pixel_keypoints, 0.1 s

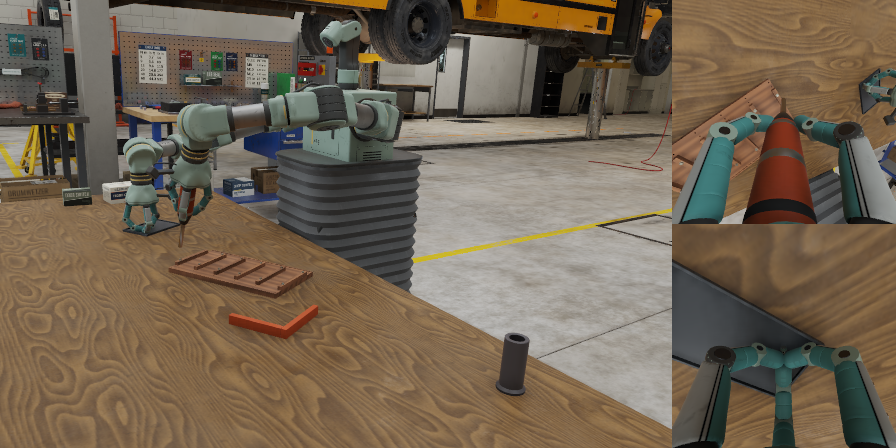R -575 25 1710, -4 96 26, -43 22 -87, 1, tips 0 -9 131, 7 4 131, -7 3 130. L -358 -31 1356, -27 79 55, -84 -47 26, 25, tips 0 21 145, 18 -10 145, -17 -10 145. Base. Camera 502, 4 -96 -27

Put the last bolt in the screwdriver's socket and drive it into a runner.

R306444498310502495307503500t500501500i498500499m502500499 L357415500345474498355483501t502476486i461519466m533516475
